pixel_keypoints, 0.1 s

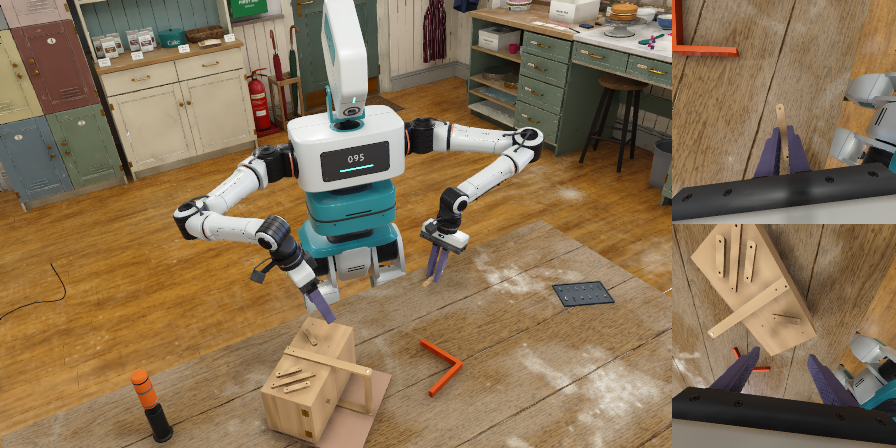R -36 205 1289, 39 72 57, -44 -40 80, 88. L 293 155 1568, -12 85 50, -78 -40 48, 12. Base. Camera 1854, -8 -83 -55

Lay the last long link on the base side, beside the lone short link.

R463569504500629499481594505 L606522489588570482594575487 B500500500
